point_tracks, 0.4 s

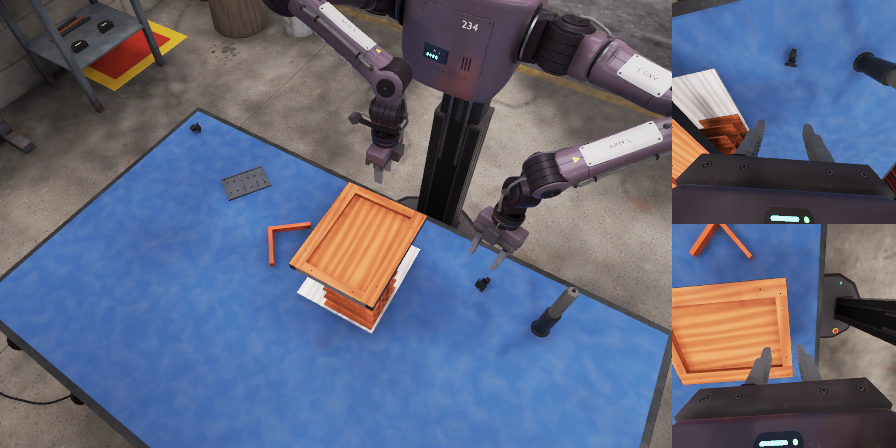R 121 -132 1175, 4 56 83, 51 -72 46, 35. L 364 81 1120, -17 72 67, 67 58 -45, 54. Base. Camera 1186, -4 -56 -83
0: (384.5, 138.5, 1.075)
1: (376.9, 178.9, 1.162)
2: (386.9, 164.5, 1.188)
10: (503.6, 220.7, 1.039)
11: (495.7, 265.5, 1.103)
12: (471.0, 246.9, 1.136)
base: (0.000, 0.000, 0.000)

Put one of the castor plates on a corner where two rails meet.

0: (384.5, 138.6, 1.075)
1: (376.9, 179.1, 1.162)
2: (386.9, 164.7, 1.187)
10: (513.7, 232.7, 1.117)
11: (500.6, 274.9, 1.176)
12: (479.0, 255.6, 1.211)
